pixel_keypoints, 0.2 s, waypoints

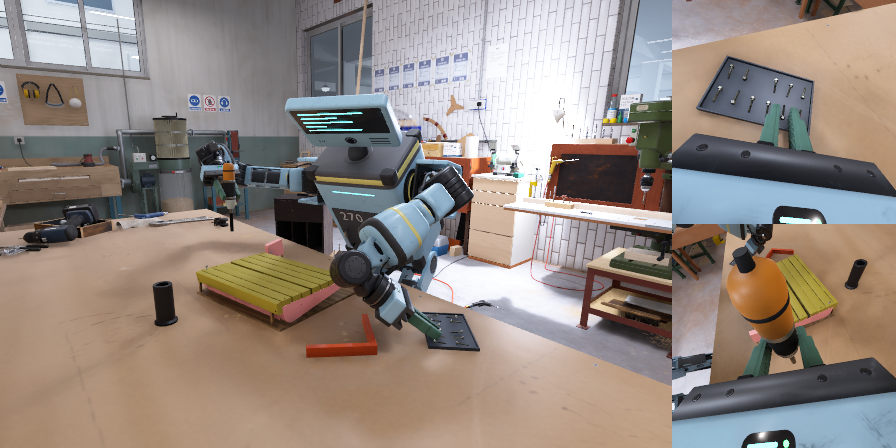R -324 -88 1169, 48 70 -53, -81 12 -57, 35. L 194 213 764, 80 60 8, -6 21 -98, 13. Base. Camera 1153, 0 -98 -22

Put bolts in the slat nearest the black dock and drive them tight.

R382419500398455491391456508 L548605500596661508595653492 B499500500
